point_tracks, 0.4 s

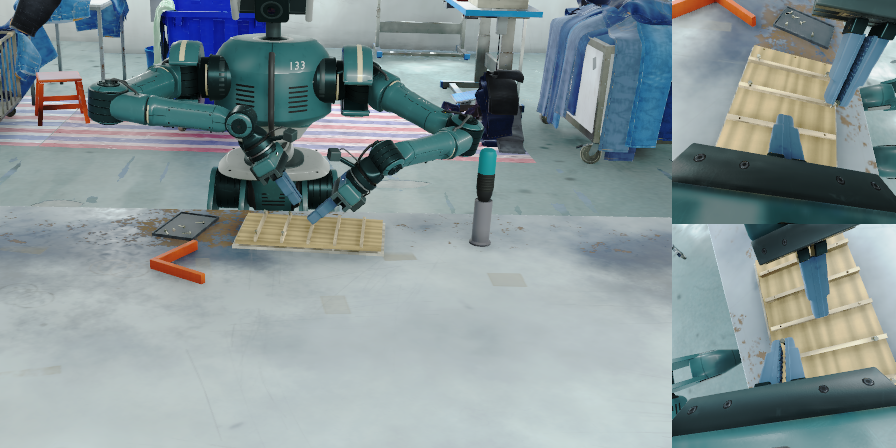R -92 -60 1959, 54 78 31, -11 44 -89, 6. L -48 -14 1909, -75 60 28, 7 -34 94, 0. Base. Camera 705, 3 -94 -35
0: (263.8, 153.3, 1.922)
1: (295.1, 193.9, 1.971)
2: (293.3, 198.7, 1.948)
10: (354.4, 182.5, 1.876)
11: (313.4, 214.8, 1.919)
12: (312.6, 217.9, 1.900)
base: (0.000, 0.000, 0.000)

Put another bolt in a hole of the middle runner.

0: (271.5, 165.4, 1.942)
1: (308.5, 202.2, 1.979)
2: (307.6, 205.3, 1.961)
10: (354.0, 182.8, 1.876)
11: (313.1, 215.1, 1.918)
12: (312.2, 218.2, 1.900)
